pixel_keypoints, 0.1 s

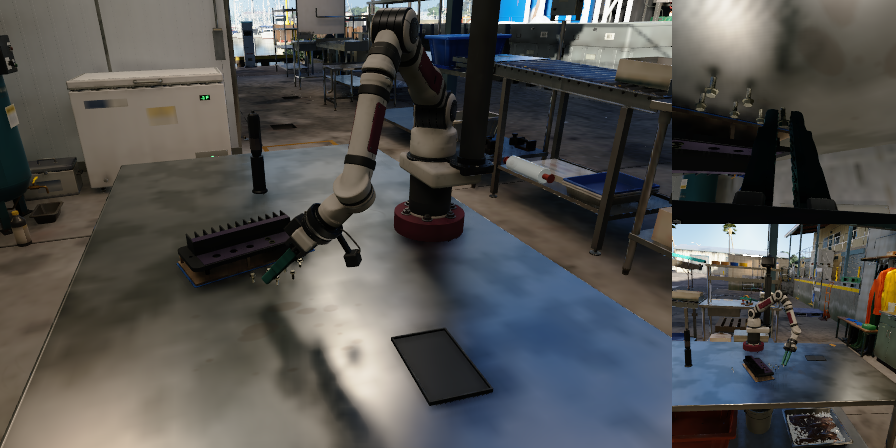R -121 95 884, -62 61 49, -40 29 -87, 11. Camera 480, -2 -92 -40

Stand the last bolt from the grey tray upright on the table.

R470524512433571509427579515
